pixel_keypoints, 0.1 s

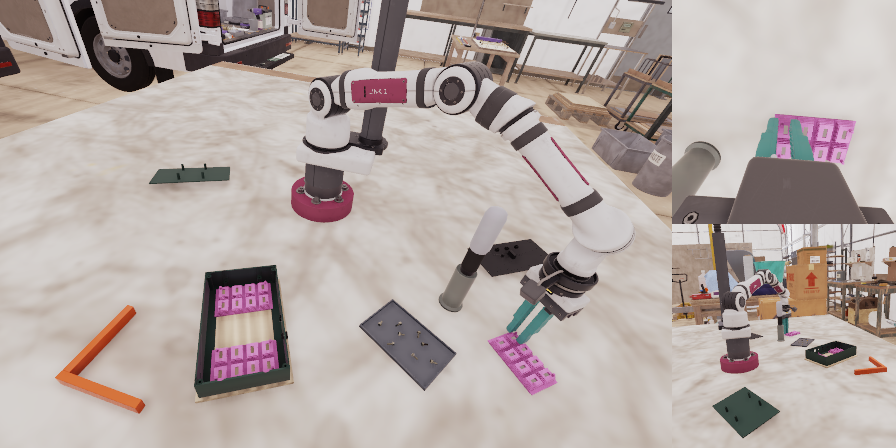R 336 198 570, -10 78 62, 37 61 -70, 13. Camera 1258, 10 -78 -62

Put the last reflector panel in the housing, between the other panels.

R714597502675653495684666511
